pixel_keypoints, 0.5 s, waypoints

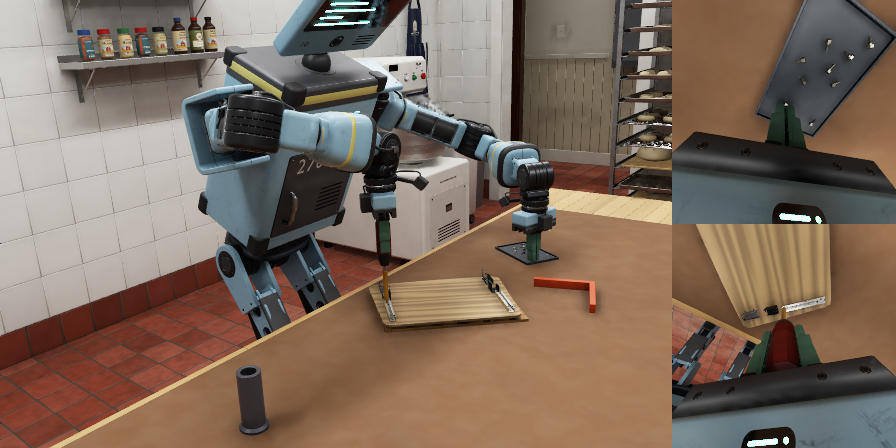R 103 43 1363, 7 95 29, 5 29 -96, 31. L 508 81 1639, 6 96 28, 84 -20 50, 2. Base. Camera 1352, -6 -96 -29

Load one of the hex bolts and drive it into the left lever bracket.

R545448500546526490548531511 L696479501697546499693547502 B500500500
